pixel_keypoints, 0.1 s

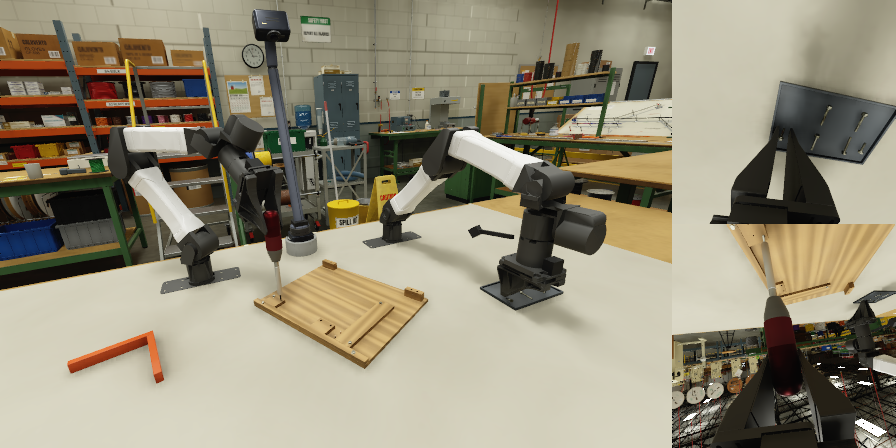R -135 6 642, 61 69 -38, 71 -26 66, 35. L 375 146 675, 5 94 33, 93 -17 34, 13. Camera 1161, -5 -94 -33

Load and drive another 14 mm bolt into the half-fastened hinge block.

R407449501426508506444500496 L676524501675596503662602499
